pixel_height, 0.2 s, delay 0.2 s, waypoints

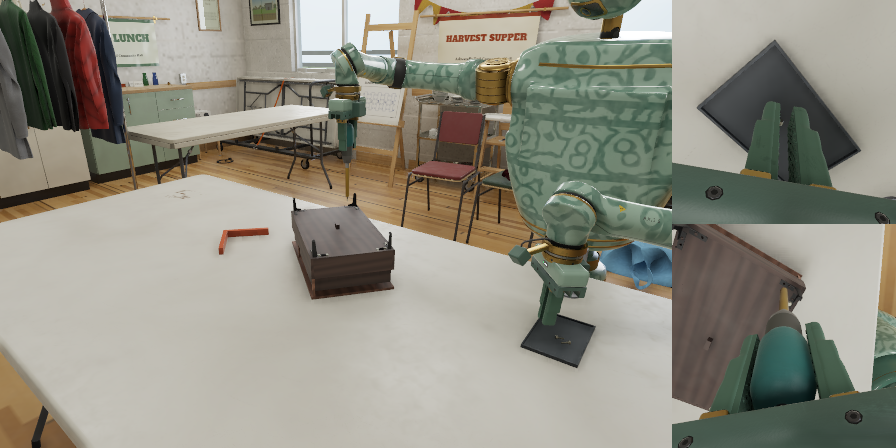R 28 240 1192, 0 100 0, 57 0 82, 34. L 380 458 701, -3 100 4, 1 -4 100, 9. Base. Camera 515, 0 36 93, 100 1 0

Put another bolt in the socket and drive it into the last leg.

R347149262500500500466 L548329030496511497510 B500500500
